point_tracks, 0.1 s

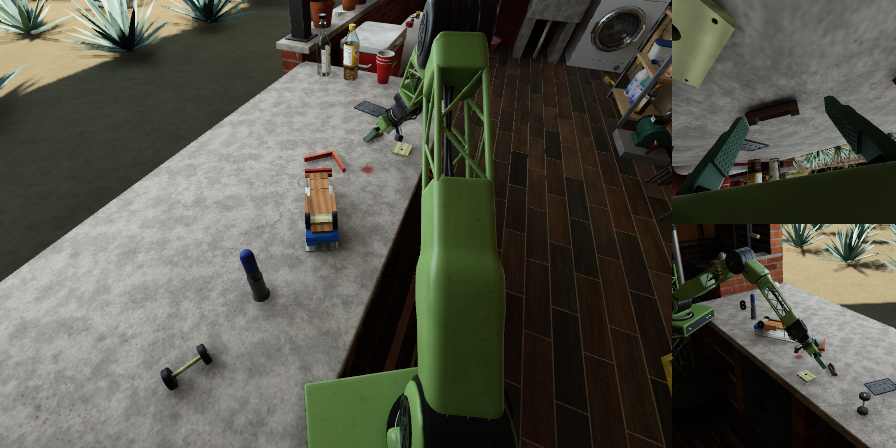R 178 -377 1258, -33 20 92, -82 43 -39, 104. Base. Head -8 48. Camera 739, 0 -67 -74
0: (391.4, 119.0, 1.147)
1: (388.0, 129.3, 1.282)
2: (365.7, 138.5, 1.234)
base: (0.000, 0.000, 0.000)
head: (-0.138, 0.839)

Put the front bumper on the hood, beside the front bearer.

0: (391.5, 118.9, 1.147)
1: (388.1, 129.2, 1.281)
2: (365.7, 138.4, 1.234)
base: (0.021, -0.014, 0.004)
head: (-0.136, 0.838)
